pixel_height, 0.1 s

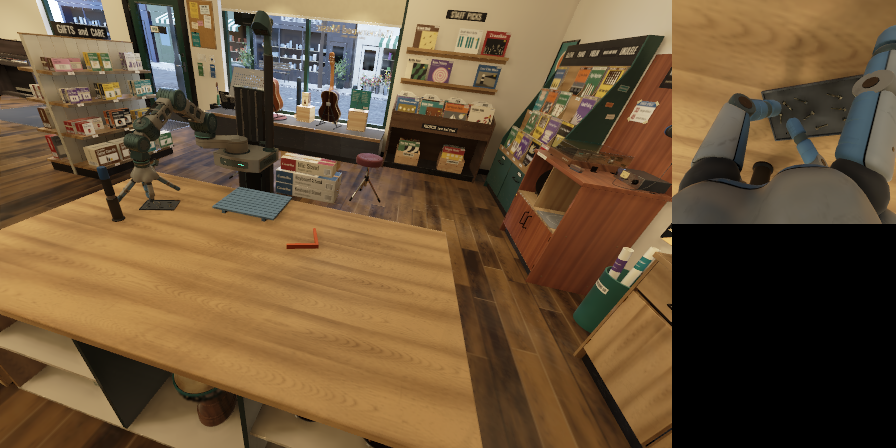R -818 656 1204, -6 100 6, 68 8 -73, 17, tips 0 -18 157, 124 0 138, 0 18 158, -124 0 138. Base. Camera 695, 5 51 86, 99 -10 0

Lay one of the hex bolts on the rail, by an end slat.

R151197029501500501501t500500501i500500500m500500500r499500499
